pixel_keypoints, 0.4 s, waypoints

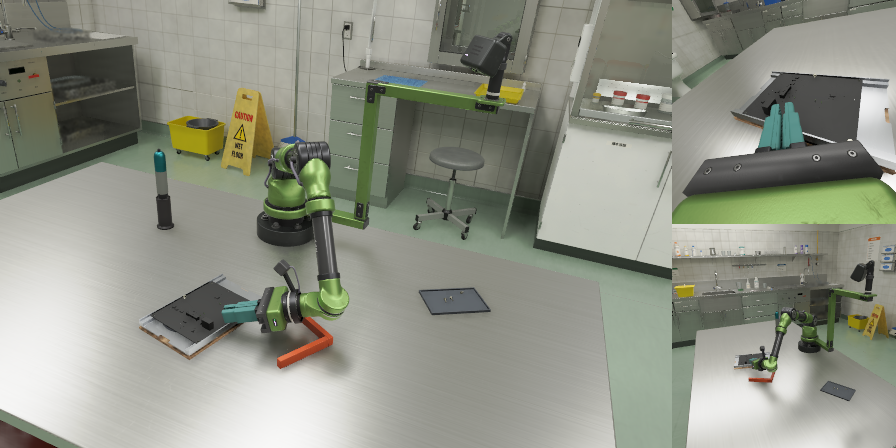R -222 188 1073, -98 13 15, 8 -44 89, 6. Camera 703, 7 -89 -44

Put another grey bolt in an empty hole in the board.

R448624501392636504394628499
